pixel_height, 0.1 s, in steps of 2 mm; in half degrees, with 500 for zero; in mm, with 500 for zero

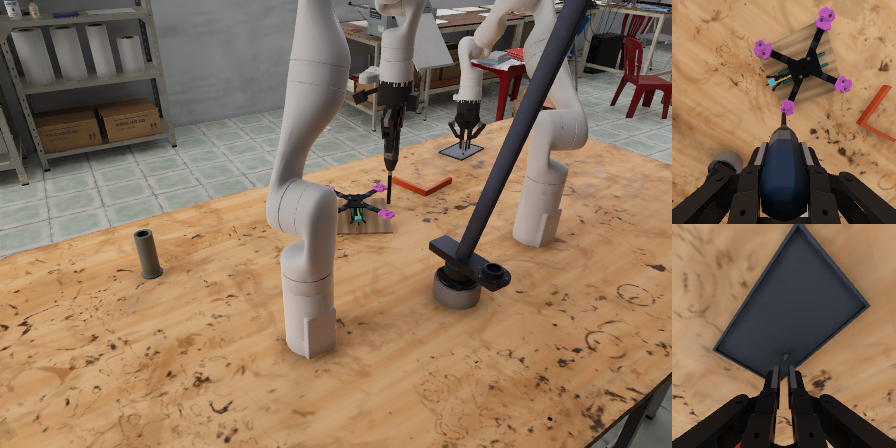R 443 627 1574, -2 98 -21, 100 0 -9, 8. L 131 424 1076, 0 100 -1, 35 1 94, 34. Camera 1433, 0 52 86, 100 0 0

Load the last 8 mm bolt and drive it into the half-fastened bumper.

R464144400500500500501 L391140505500500500490
